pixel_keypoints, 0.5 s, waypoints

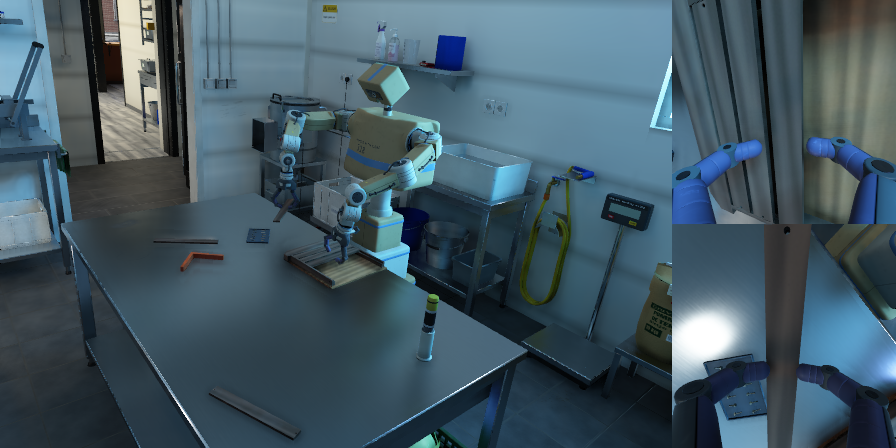R -233 -69 2278, -7 93 37, 99 12 -11, 24, tips 0 -22 131, 0 19 130. L -15 131 1997, -30 74 60, 59 64 -50, 42, tips 0 30 130, 0 -29 130. Base. Camera 894, 7 -93 -37

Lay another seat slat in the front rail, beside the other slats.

R450439500446475500451477500t500512494i500483491 L498483503503529483491519493t500501500i500499500 B500500500
